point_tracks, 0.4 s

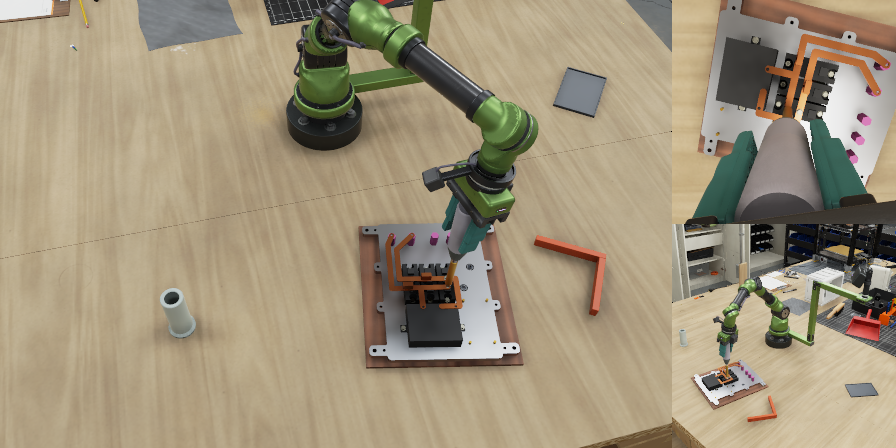R 197 16 1029, -16 65 74, -43 -72 55, 40. Camera 1033, 0 -61 -79
0: (484.4, 179.6, 0.941)
1: (469.4, 246.8, 1.013)
2: (449.5, 219.4, 1.046)

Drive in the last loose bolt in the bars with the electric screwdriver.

0: (483.6, 182.4, 0.946)
1: (467.2, 246.7, 1.021)
2: (450.7, 223.9, 1.048)
